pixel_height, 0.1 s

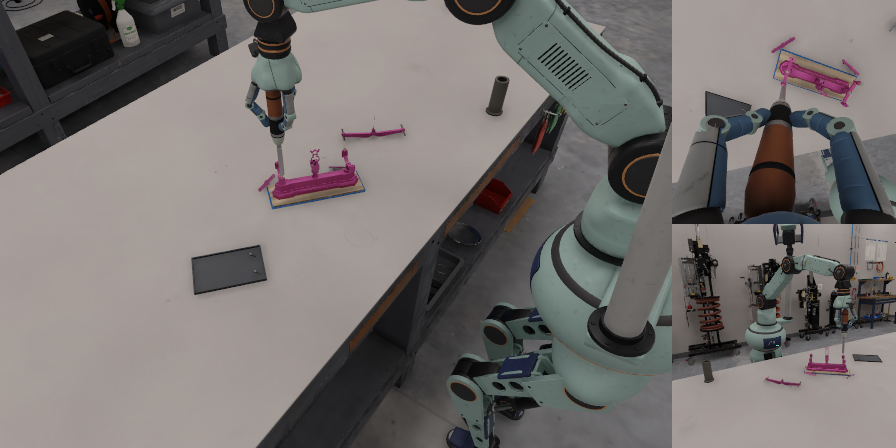R -118 600 858, -3 100 -1, 100 3 5, 22, tips 0 -25 145, 15 7 144, -14 6 144. Base. Camera 836, 0 73 69, 100 1 0

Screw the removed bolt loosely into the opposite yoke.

R278121233500500500486t500530483i476481481m522480481
